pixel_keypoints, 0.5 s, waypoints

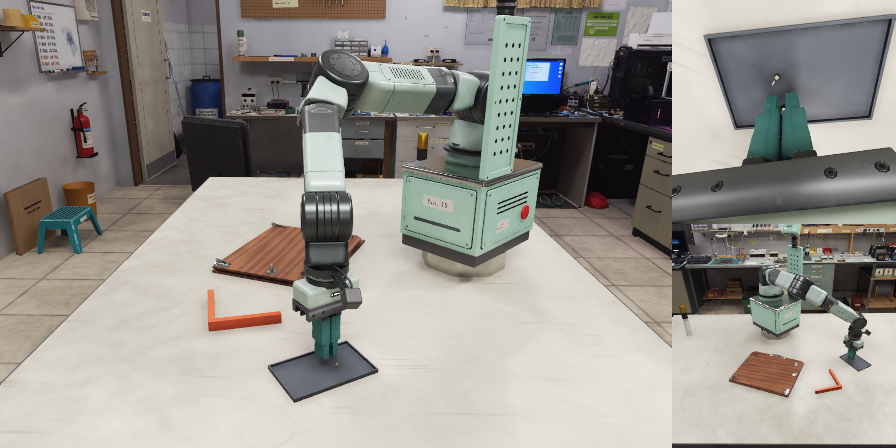R -16 200 825, -1 94 34, -82 19 -55, 6. Camera 487, 1 -94 -33

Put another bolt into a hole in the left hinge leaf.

R488583497492680498485689494
